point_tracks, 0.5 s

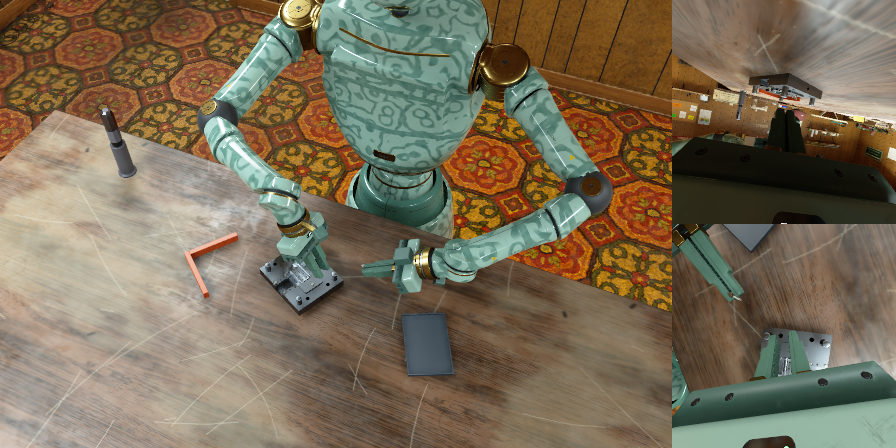R -33 98 1458, 38 74 56, -52 67 -53, 15. L 72 101 1469, -88 13 46, -21 76 -61, 2. Base. Camera 1279, -2 -63 -77
0: (297.2, 227.4, 1.391)
1: (323.9, 262.3, 1.468)
2: (315.3, 273.6, 1.449)
10: (419.2, 263.7, 1.414)
11: (367.0, 273.3, 1.462)
12: (368.8, 265.3, 1.476)
base: (0.000, 0.000, 0.000)

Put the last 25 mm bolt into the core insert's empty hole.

0: (331.6, 219.6, 1.362)
1: (357.6, 249.4, 1.448)
2: (354.0, 262.3, 1.427)
10: (419.5, 263.7, 1.414)
11: (367.3, 273.0, 1.463)
12: (369.0, 265.5, 1.475)
